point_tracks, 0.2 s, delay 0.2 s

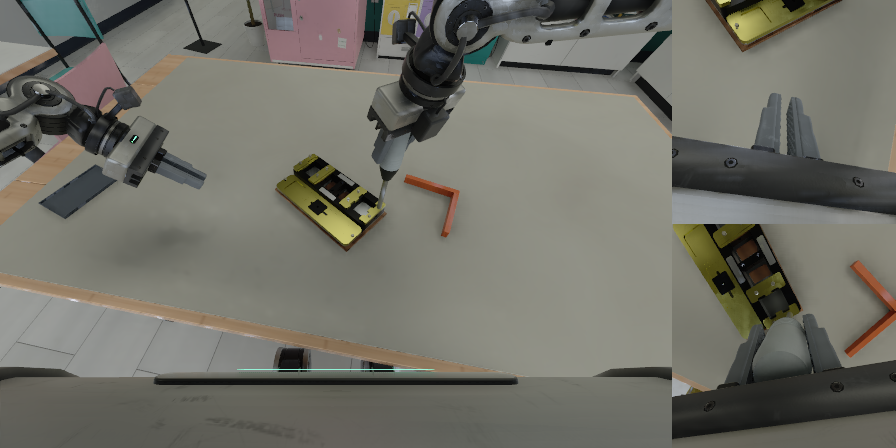R 91 -124 407, -13 34 93, 87 -41 27, 37. L -270 -87 471, 71 39 59, 0 84 -55, 8. Base. Head 0 57. Camera 465, 0 -55 -84
0: (422.4, 87.7, 0.295)
1: (375.0, 155.1, 0.399)
2: (402.7, 143.9, 0.415)
10: (120.2, 142.1, 0.400)
11: (193.9, 183.7, 0.463)
12: (198.4, 173.1, 0.479)
base: (0.000, 0.000, 0.000)
head: (0.000, 0.994)

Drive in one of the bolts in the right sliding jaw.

0: (421.1, 92.5, 0.300)
1: (378.4, 156.3, 0.406)
2: (398.4, 148.1, 0.418)
10: (120.6, 142.1, 0.401)
11: (194.0, 183.8, 0.464)
12: (198.7, 172.9, 0.480)
